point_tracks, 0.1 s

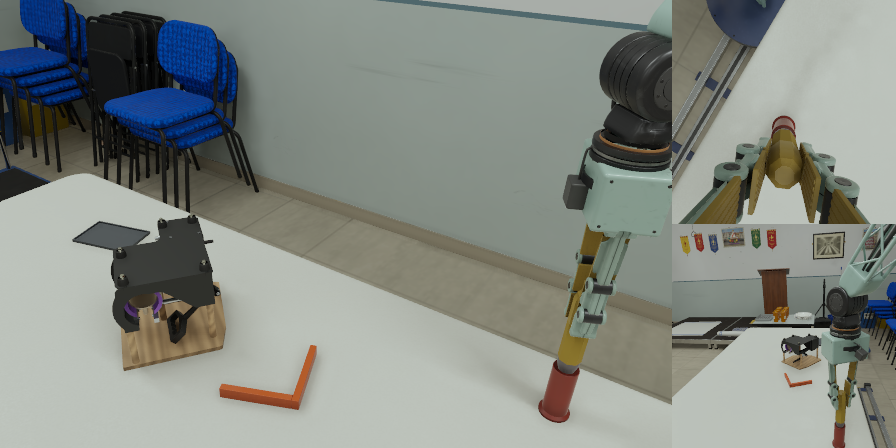R 352 127 802, -1 87 50, -18 49 -85, 32. Base. Camera 1461, 2 -87 -49
0: (602.9, 240.0, 0.743)
1: (578.2, 300.7, 0.825)
2: (585.4, 323.4, 0.780)
base: (0.000, 0.000, 0.000)

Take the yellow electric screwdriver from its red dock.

0: (602.4, 240.2, 0.743)
1: (580.1, 307.6, 0.811)
2: (582.9, 316.3, 0.794)
